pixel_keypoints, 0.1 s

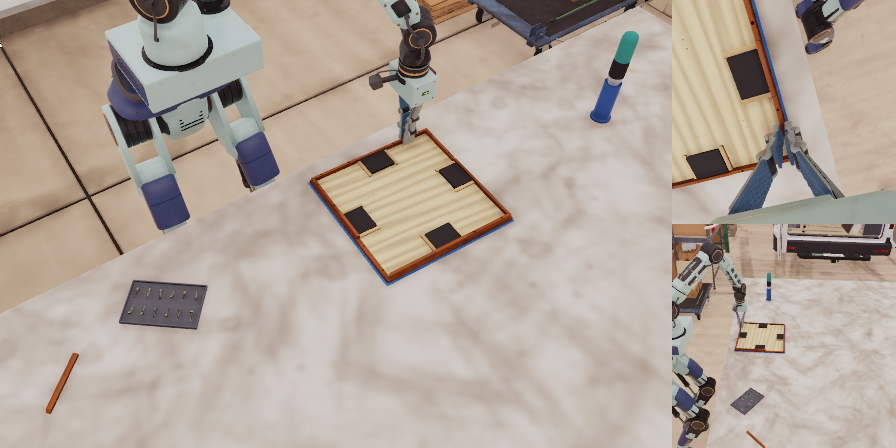R 161 -205 1537, 1 63 78, -50 -67 54, 5. Base. Camera 1099, -1 -63 -78

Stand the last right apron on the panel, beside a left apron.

R573302500574372498564356502 B500500500
